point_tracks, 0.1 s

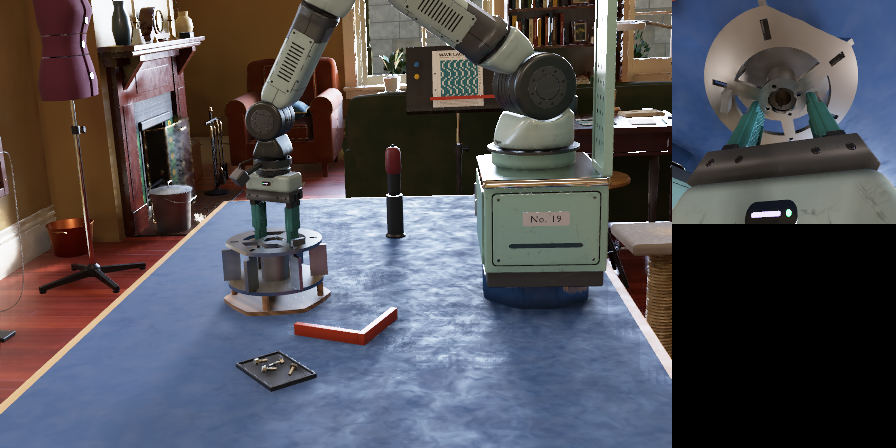R -112 23 1596, 3 96 27, -88 -10 46, 60. Camera 528, -5 -97 -25
0: (272.3, 173.2, 1.563)
1: (293.8, 237.7, 1.578)
2: (257.9, 233.1, 1.614)

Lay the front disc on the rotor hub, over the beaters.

0: (272.4, 173.1, 1.564)
1: (291.6, 237.4, 1.580)
2: (260.2, 233.4, 1.612)
